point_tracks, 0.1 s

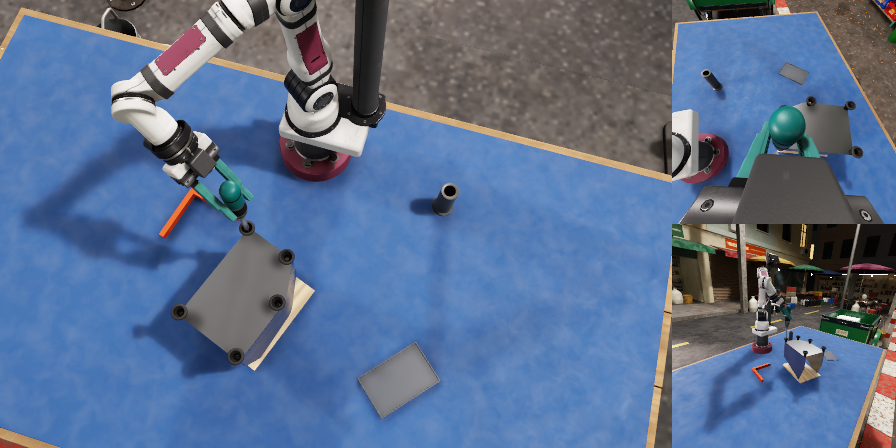R -168 -34 1021, 52 59 62, -58 78 -25, 34. Camera 1307, -1 -30 -95
0: (189.3, 157.2, 0.946)
1: (246.2, 191.2, 1.028)
2: (226.5, 215.5, 1.014)

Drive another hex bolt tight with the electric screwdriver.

0: (189.3, 157.6, 0.946)
1: (244.8, 193.8, 1.026)
2: (228.8, 213.7, 1.015)
